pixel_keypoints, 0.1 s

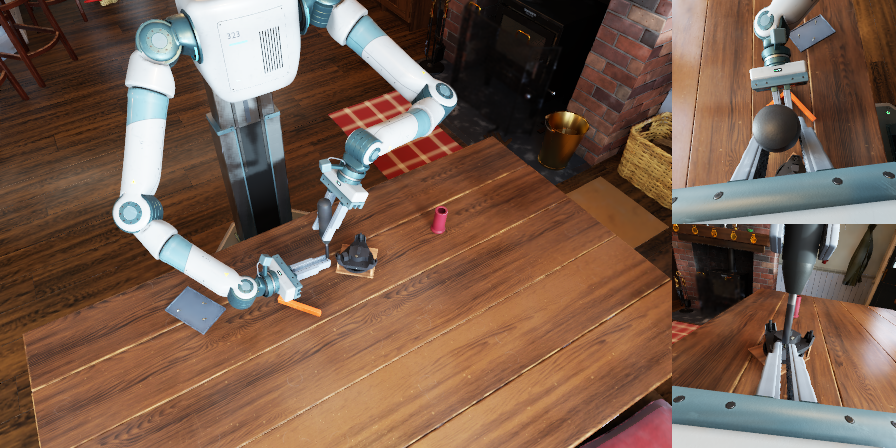R -33 108 1402, 80 -27 53, 57 62 -54, 9. L -35 17 1299, -39 79 47, -57 -61 55, 37. Base. Camera 1220, -2 -66 -75

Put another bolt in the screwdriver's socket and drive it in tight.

R452575500484548502491561498 L507448501487499493491507508 B500500500
